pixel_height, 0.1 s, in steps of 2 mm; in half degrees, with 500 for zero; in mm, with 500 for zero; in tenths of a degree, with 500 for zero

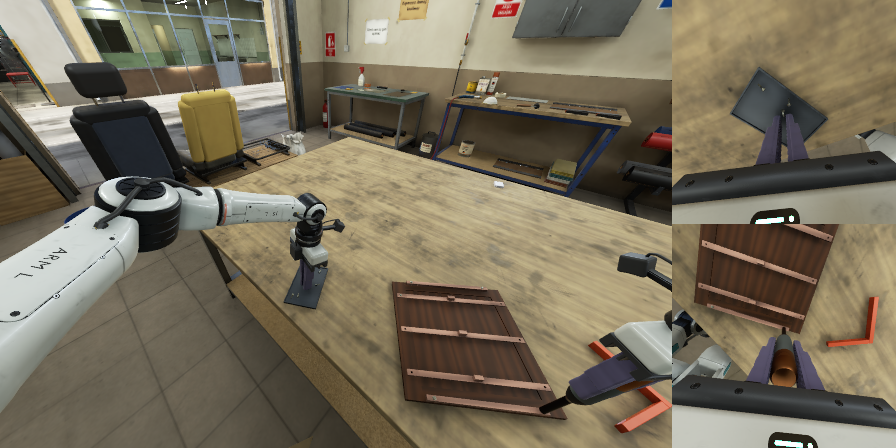R 402 414 114, 0 100 1, 100 0 5, 30. L -89 557 415, -11 99 -7, 54 0 -84, 9. Base. Camera 1339, 0 62 78, 100 0 0

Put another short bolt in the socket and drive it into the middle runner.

R592389459499500500470 L305283390505500492501 B500500500
